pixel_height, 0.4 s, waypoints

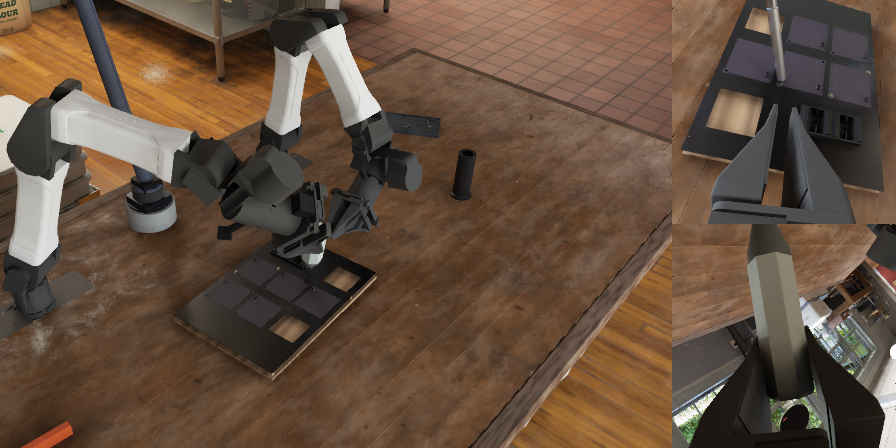R -8 692 874, 74 55 39, -11 -47 88, 34. L 20 796 1032, -45 50 -74, -86 0 52, 12. Camera 883, 2 60 80, 100 -4 0

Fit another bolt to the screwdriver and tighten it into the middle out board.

R315231206500500499490 L330231086
